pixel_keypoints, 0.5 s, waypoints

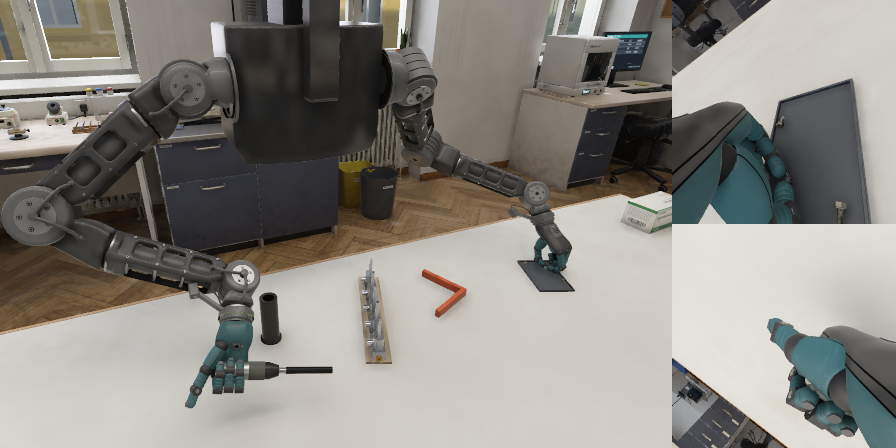R -182 272 687, 21 29 -93, -15 95 26, 0, tips 64 96 80, 22 33 65, 5 30 59, -11 31 63. L 611 133 1246, -1 89 46, -51 -40 76, 0, tips 18 -36 106, 19 -58 107, 6 -44 74, -10 -40 66. Base. Camera 685, 1 -89 -46

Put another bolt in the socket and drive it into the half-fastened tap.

R389688499386744499385760498t499501500i500503497m500504498r499503494 L717514502704565502710570502t500494499i500505500m500500500r500500500 B500500500
